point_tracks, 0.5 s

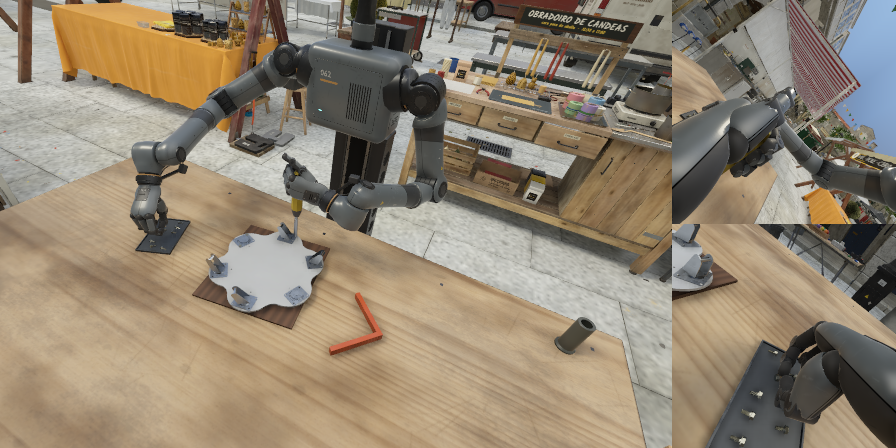R -508 22 942, 6 80 60, -11 60 -79, 0, tips 17 40 107, 24 53 108, 6 44 68, -13 42 61. L -121 -166 907, -40 -72 57, 86 -8 50, 0, tips 70 -93 79, 24 -40 73, 6 -39 71, -13 -35 67. Camera 690, 11 -77 -63
0: (143.4, 195.7, 0.870)
1: (162.2, 228.6, 0.950)
2: (158.5, 232.9, 0.934)
3: (0.017, 0.040, 0.107)
4: (0.024, 0.053, 0.108)
5: (0.006, 0.044, 0.068)
6: (-0.013, 0.042, 0.061)
10: (306.5, 192.1, 0.838)
11: (295.0, 163.9, 0.912)
12: (288.3, 163.8, 0.902)
13: (0.070, -0.093, 0.079)
14: (0.024, -0.040, 0.073)
15: (0.006, -0.039, 0.071)
16: (-0.013, -0.035, 0.067)

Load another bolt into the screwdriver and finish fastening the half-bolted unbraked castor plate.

0: (147.9, 190.1, 0.849)
1: (182.4, 218.9, 0.927)
2: (178.6, 223.9, 0.914)
3: (0.018, 0.042, 0.106)
4: (0.024, 0.050, 0.106)
6: (-0.014, 0.042, 0.060)
10: (301.9, 168.8, 0.788)
11: (290.8, 140.3, 0.861)
12: (283.7, 139.9, 0.851)
13: (0.067, -0.095, 0.079)
14: (0.024, -0.041, 0.069)
15: (0.006, -0.041, 0.066)
16: (-0.013, -0.037, 0.062)
